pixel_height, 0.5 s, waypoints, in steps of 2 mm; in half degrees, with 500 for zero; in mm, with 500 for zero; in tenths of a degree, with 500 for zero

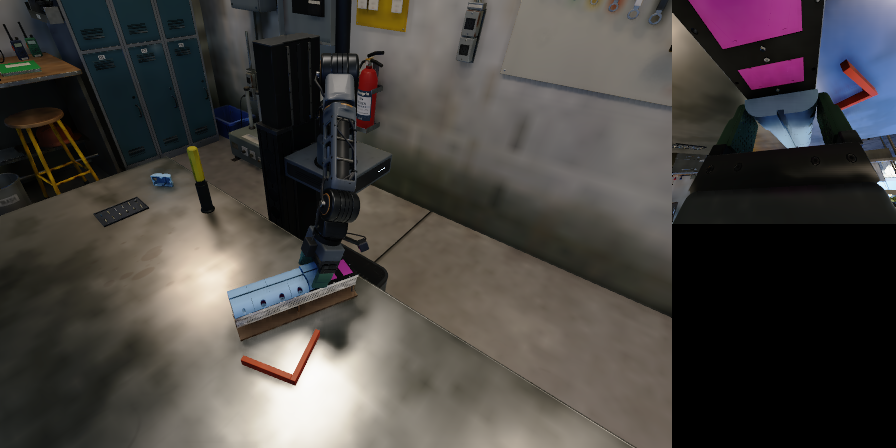R -45 609 586, -31 94 -15, 43 1 -90, 74. Base. Camera 1476, 1 62 79, 100 -2 0

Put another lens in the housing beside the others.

R311272430500500500486 B500500499
